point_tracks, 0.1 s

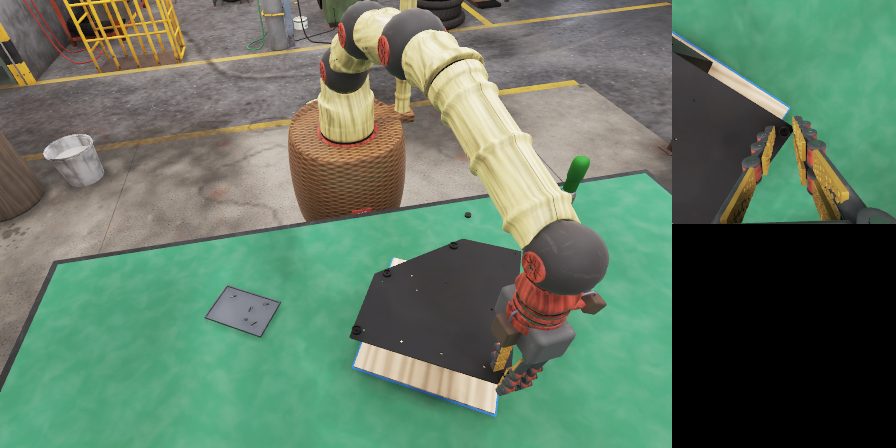R 269 235 635, 7 71 70, 25 66 -70, 26. Base. Camera 776, -6 -71 -70
0: (524.9, 331.6, 0.551)
1: (497.2, 358.4, 0.651)
2: (512.9, 385.0, 0.619)
base: (0.000, 0.000, 0.000)

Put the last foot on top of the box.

0: (526.0, 329.4, 0.548)
1: (498.0, 356.8, 0.648)
2: (513.8, 383.4, 0.615)
